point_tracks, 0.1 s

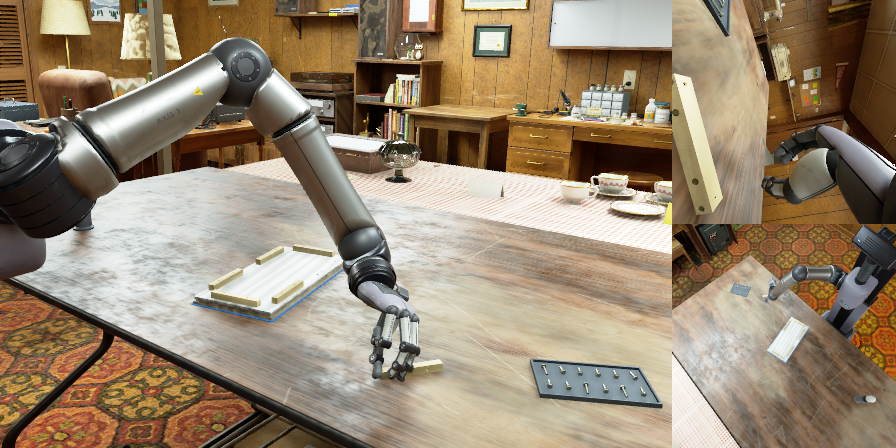R 64 180 795, -20 93 -32, 53 -17 -83, 26, tips 13 20 104, 20 58 105, 6 59 105, -8 33 55. Base. Camera 438, 1 -96 -27
0: (403.0, 276.5, 0.833)
1: (375.6, 368.4, 0.814)
2: (397.8, 369.2, 0.776)
3: (0.013, 0.020, 0.104)
4: (0.020, 0.058, 0.105)
5: (0.006, 0.059, 0.105)
6: (-0.008, 0.033, 0.055)
base: (0.000, 0.000, 0.000)

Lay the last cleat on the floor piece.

0: (406.5, 280.2, 0.832)
1: (376.5, 371.6, 0.813)
2: (397.6, 372.6, 0.774)
4: (0.020, 0.059, 0.105)
5: (0.006, 0.058, 0.105)
